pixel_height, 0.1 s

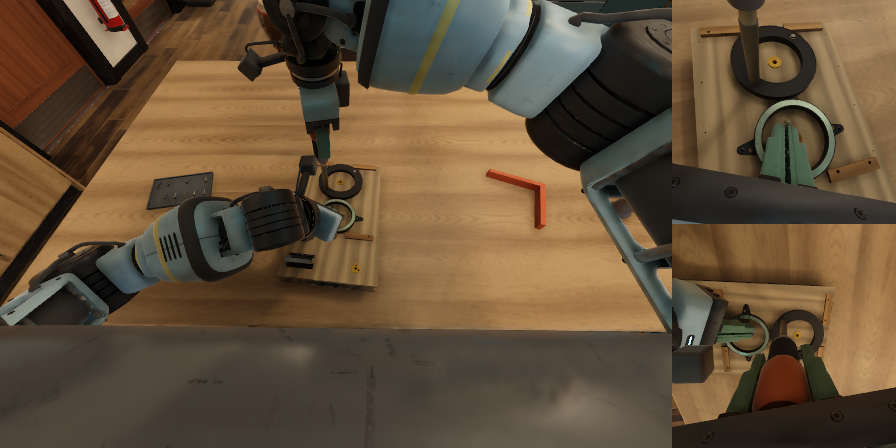R -24 287 343, 3 100 9, -16 -8 98, 37. L -14 424 283, 33 75 57, 86 0 -50, 2. Base. Camera 473, 0 86 51, 100 0 0

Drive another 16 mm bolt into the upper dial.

R320141184497500498464 L328214037498500502498 B500500500
